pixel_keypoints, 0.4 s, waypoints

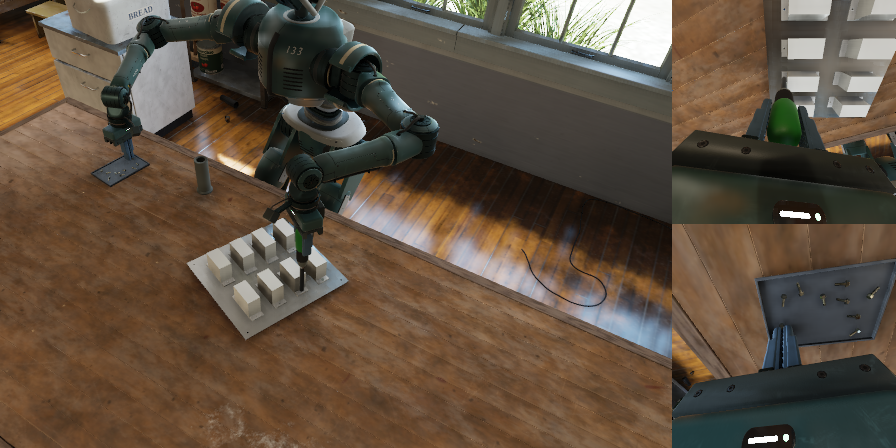R -656 -218 1751, -6 73 68, -52 56 -64, 2. L -76 47 1278, -5 73 68, -42 -63 65, 35. Base. Camera 1091, 5 -73 -68

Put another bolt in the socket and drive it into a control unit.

R285342482298392478295395482 L467472502465526494468535511 B500500500
